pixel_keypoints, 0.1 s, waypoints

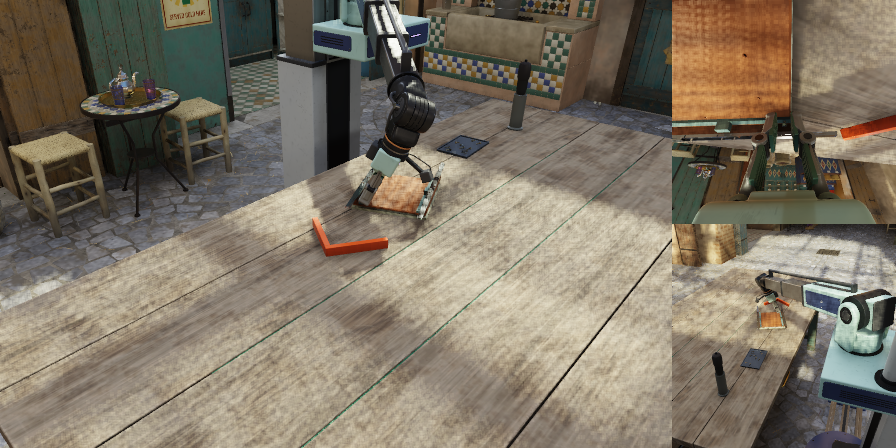R 73 -66 1274, -39 72 57, -33 47 -82, 17. Base. Camera 610, 0 -87 -50

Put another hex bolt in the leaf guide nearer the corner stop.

R553387495 B500500500
